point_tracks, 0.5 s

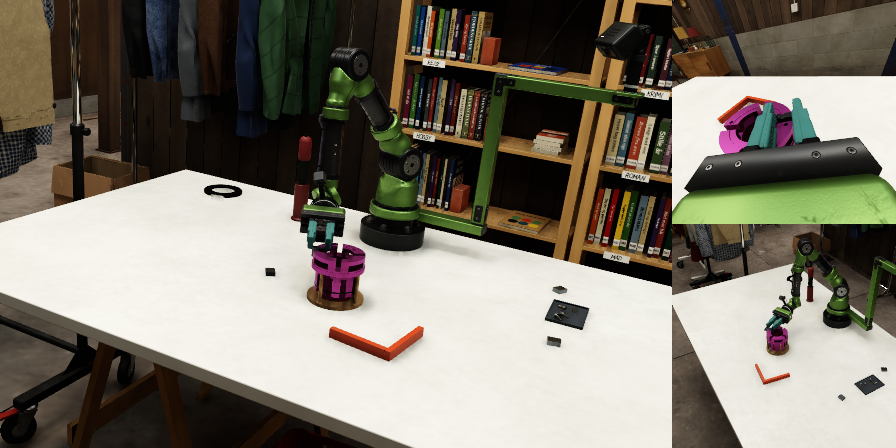R -34 36 1480, -5 45 -89, -99 -11 1, 25. Camera 633, 9 -94 -32
0: (322.6, 214.9, 1.587)
1: (329.3, 241.5, 1.480)
2: (307.7, 239.2, 1.480)

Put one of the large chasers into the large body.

0: (323.1, 217.0, 1.588)
1: (324.1, 243.2, 1.481)
2: (314.0, 242.1, 1.481)
